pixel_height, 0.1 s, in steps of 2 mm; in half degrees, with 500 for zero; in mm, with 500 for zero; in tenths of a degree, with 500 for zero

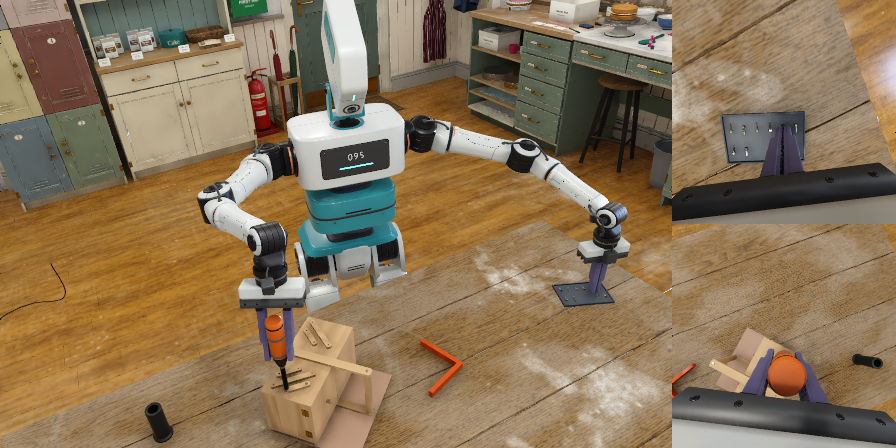R -186 821 774, -2 97 -26, -100 0 6, 37. L 695 1079 1212, 0 100 0, 99 0 14, 2. Base. Camera 1854, -4 55 84, 100 8 0

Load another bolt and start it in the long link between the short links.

R279355514500500500464 L593287387500500500499 B500500500
